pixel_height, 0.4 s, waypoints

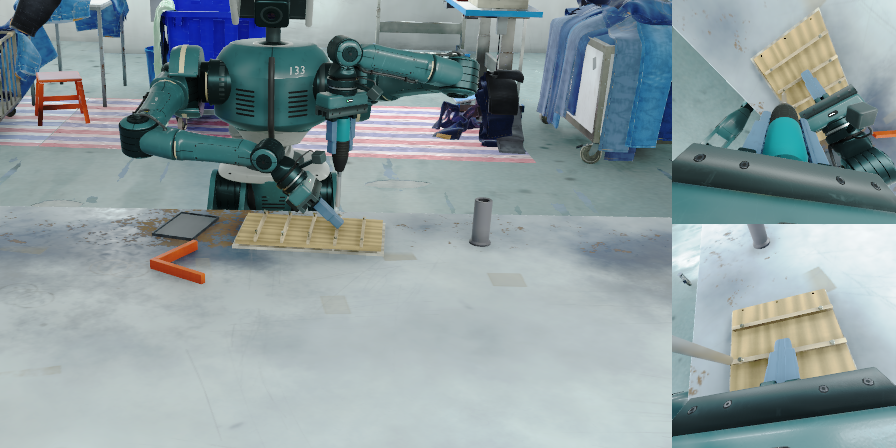R 22 665 1791, 73 68 -5, -7 0 -100, 0. L 24 514 1859, -1 100 0, -76 -1 -65, 38. Base. Camera 705, 1 35 94, 100 -3 0

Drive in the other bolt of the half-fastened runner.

R336222036500500501500 L341150180500500500490
